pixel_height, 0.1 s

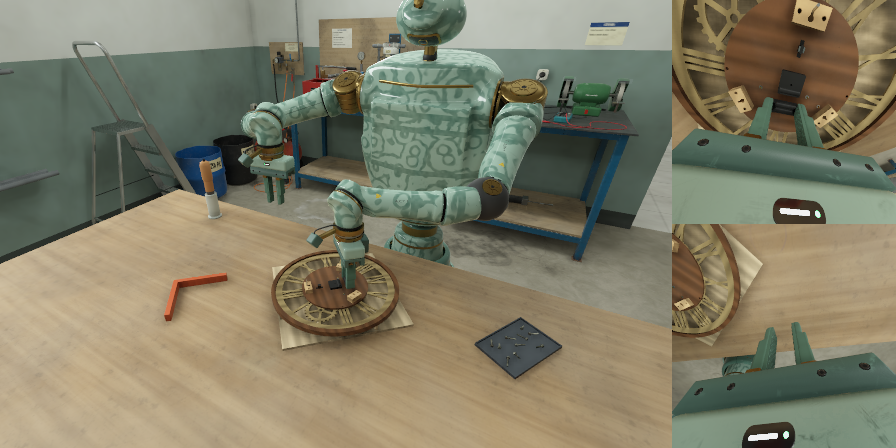R -172 405 880, 0 100 0, -91 0 41, 22. L 22 530 683, 0 100 0, -22 0 97, 32. Base. Camera 578, -1 49 87, 100 1 0

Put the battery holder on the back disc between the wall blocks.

R275198172 L347279043500500500490
